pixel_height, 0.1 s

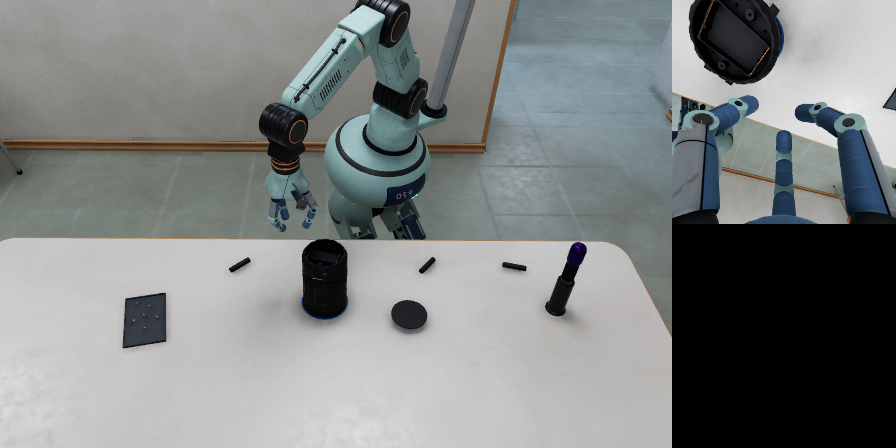R -96 886 1006, 0 100 0, -99 0 11, 38, tips 0 -38 149, 19 11 147, -18 11 147. Base. Camera 1109, 1 66 75, 100 -1 0

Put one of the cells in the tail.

R272219208500492501565t500480497i532518500m468518500 B500500500
